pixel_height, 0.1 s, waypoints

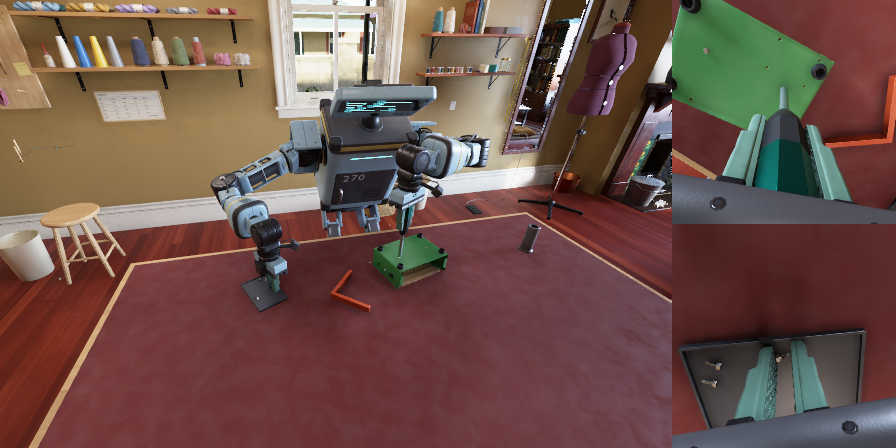R -202 673 741, 0 100 0, 70 0 -72, 14. L 211 476 807, 0 100 1, -74 1 -67, 31. Base. Camera 688, 0 51 86, 100 0 0

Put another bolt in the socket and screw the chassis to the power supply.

R273285015500502500498 L403224207500499500484 B500501500
